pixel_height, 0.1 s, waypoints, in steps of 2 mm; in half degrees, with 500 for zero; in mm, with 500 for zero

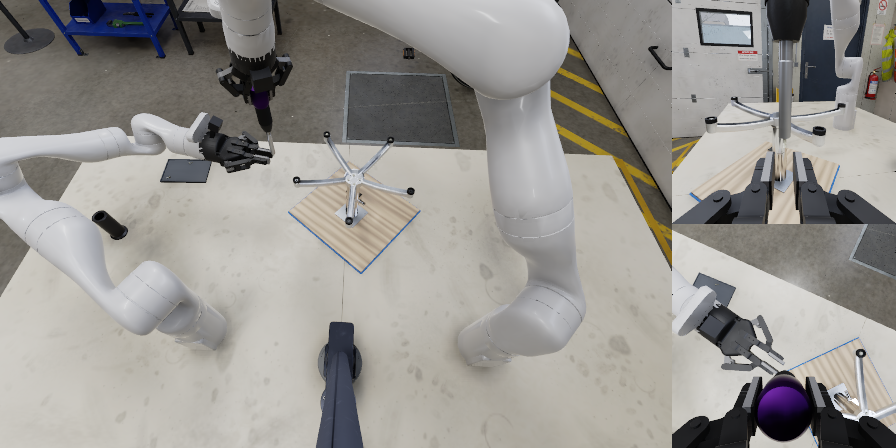R -154 408 546, -15 93 34, 92 1 38, 36. L -189 600 554, 98 2 -22, -22 -2 -98, 15. Camera 1570, 0 86 51, 100 0 0

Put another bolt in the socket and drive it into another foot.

R263092586500501501491 L244157474496499523500
